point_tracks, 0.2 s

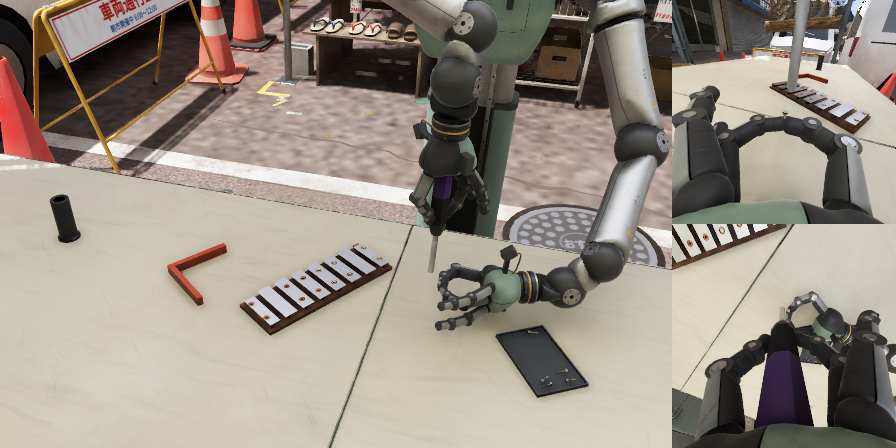R 177 -20 1068, -1 83 56, 88 -26 41, 22, tips 0 -22 144, 23 87 142, 0 18 145, -23 78 145. L 187 116 1151, -100 0 -1, -1 -56 83, 0, tips 0 7 128, 23 -78 145, 0 -5 130, -23 -77 145. Base. Camera 808, 1 -83 -56
0: (446.8, 148.0, 1.001)
1: (428.9, 214.4, 1.060)
2: (448.8, 208.1, 1.077)
3: (0.000, -0.022, 0.144)
4: (0.023, 0.087, 0.142)
5: (0.000, 0.018, 0.145)
6: (-0.023, 0.078, 0.145)
10: (502.4, 286.4, 1.152)
11: (436.4, 282.8, 1.159)
12: (437.9, 289.8, 1.143)
13: (0.000, 0.007, 0.128)
14: (0.023, -0.078, 0.145)
15: (0.000, -0.005, 0.130)
16: (-0.023, -0.077, 0.145)
base: (0.000, 0.000, 0.000)

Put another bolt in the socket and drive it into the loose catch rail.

0: (455.6, 153.4, 1.000)
1: (440.8, 218.5, 1.062)
2: (453.5, 214.5, 1.073)
3: (0.000, 0.002, 0.133)
4: (0.023, 0.089, 0.140)
5: (0.000, -0.016, 0.127)
10: (502.6, 286.2, 1.152)
11: (436.5, 282.8, 1.159)
12: (438.1, 289.7, 1.143)
13: (0.000, 0.005, 0.127)
15: (0.000, -0.001, 0.128)
